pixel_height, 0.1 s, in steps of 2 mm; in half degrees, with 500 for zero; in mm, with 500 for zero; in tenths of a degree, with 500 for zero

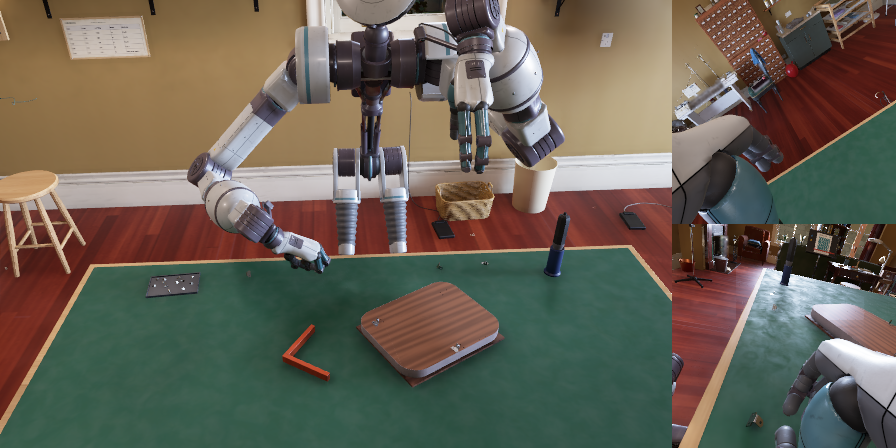R -103 1004 1342, 11 95 30, 97 -3 -25, 5, tips 24 40 133, 26 76 136, 9 54 93. L 231 456 989, 0 100 0, -2 0 100, 119, tips 21 14 152, 30 -130 154, 6 -130 154. Base. Camera 1795, -1 53 85, 100 3 0

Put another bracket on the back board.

R310268395500500500501t500500500i500500500m500500500 B500500500
